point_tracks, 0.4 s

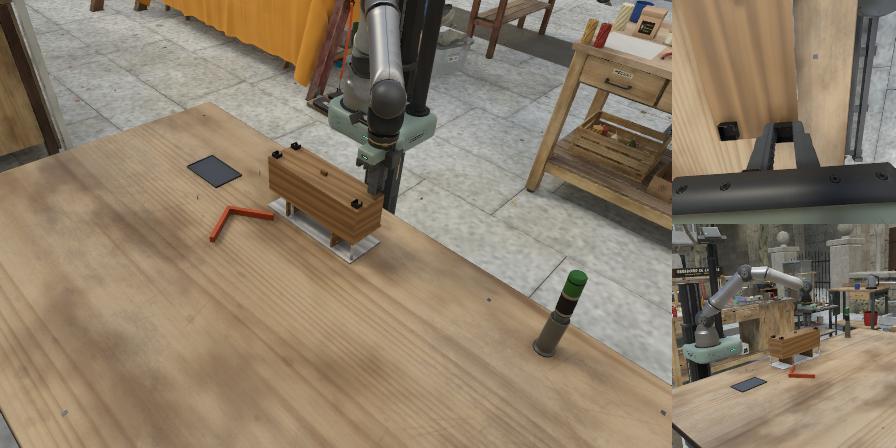R 94 -87 1156, -6 76 65, 69 -44 57, 19. Base. Camera 1620, 6 -76 -65
0: (381.1, 141.8, 1.078)
1: (369.6, 189.2, 1.145)
2: (380.3, 182.8, 1.167)
base: (0.000, 0.000, 0.000)

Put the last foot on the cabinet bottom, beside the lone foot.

0: (380.5, 145.5, 1.085)
1: (369.7, 192.2, 1.152)
2: (379.4, 186.3, 1.172)
